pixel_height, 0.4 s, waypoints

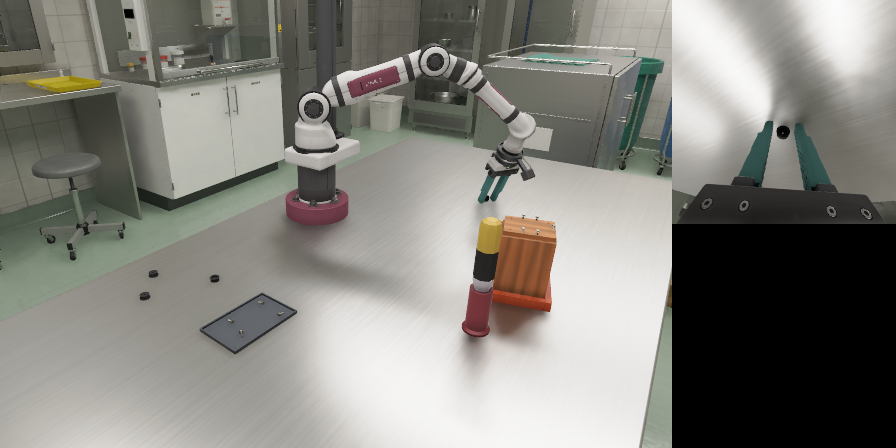R 432 514 1261, -13 93 35, -94 0 -34, 31. Camera 530, 0 43 90, 100 0 0

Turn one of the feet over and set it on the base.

R487196017500500500469
